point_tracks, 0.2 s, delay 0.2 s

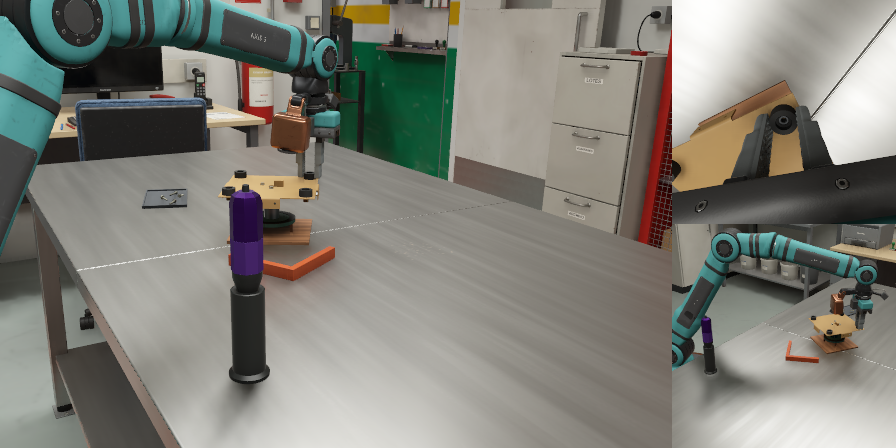R -53 -106 1336, -2 96 29, 97 9 -23, 24. Base. Camera 398, 2 -96 -29
0: (309.4, 110.5, 1.301)
1: (298.4, 169.5, 1.341)
2: (319.2, 171.2, 1.331)
base: (0.000, 0.000, 0.000)

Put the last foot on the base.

0: (308.8, 110.3, 1.301)
1: (294.7, 169.1, 1.343)
2: (322.6, 171.2, 1.330)
